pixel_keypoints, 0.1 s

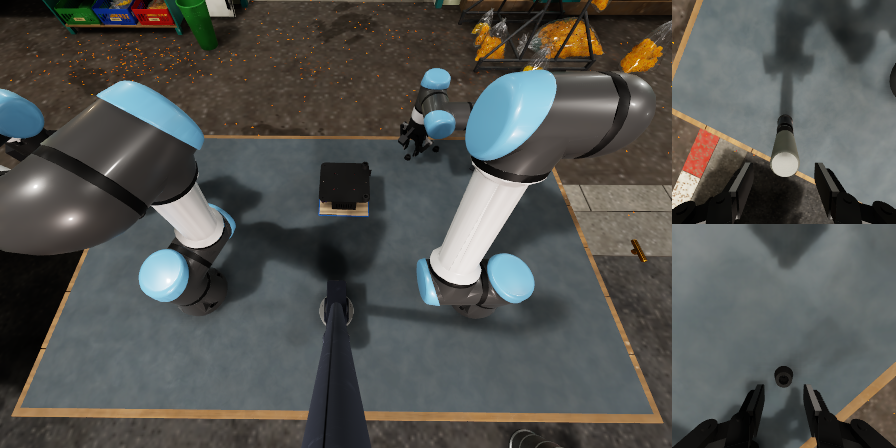R 287 -291 1004, 1 43 90, -68 -66 32, 41. L -709 -147 720, 0 42 91, 46 81 -37, 63. Camera 842, 0 -43 -90

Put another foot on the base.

R582354512 L196372500
